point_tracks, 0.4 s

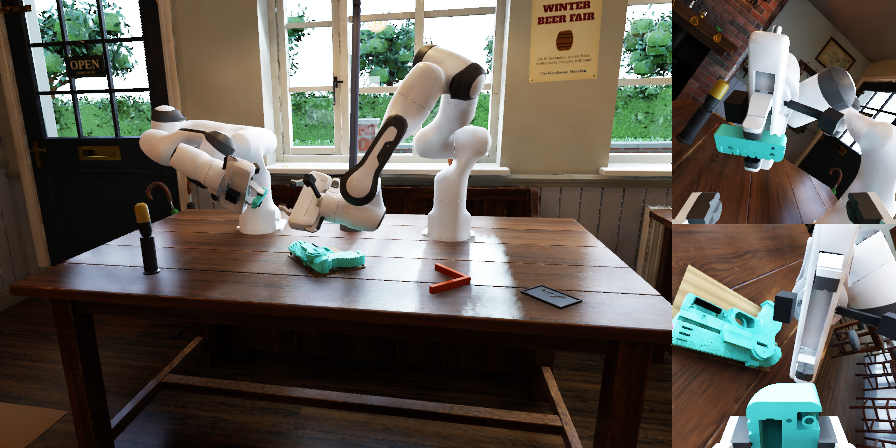R -228 -79 1371, 89 46 -3, 28 -59 -76, 34. L -139 -85 1372, -95 -27 15, 30 -77 56, 79. Camera 474, -2 -97 -25
0: (222.0, 177.6, 1.375)
1: (256.4, 202.0, 1.392)
2: (259.2, 190.3, 1.351)
10: (326.5, 204.9, 1.355)
11: (293.7, 182.2, 1.400)
12: (281.7, 206.9, 1.345)

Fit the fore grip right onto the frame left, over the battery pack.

0: (224.6, 174.8, 1.403)
1: (261.7, 187.8, 1.394)
2: (261.3, 183.4, 1.378)
10: (318.7, 202.9, 1.361)
11: (286.4, 179.9, 1.405)
12: (274.1, 204.3, 1.349)
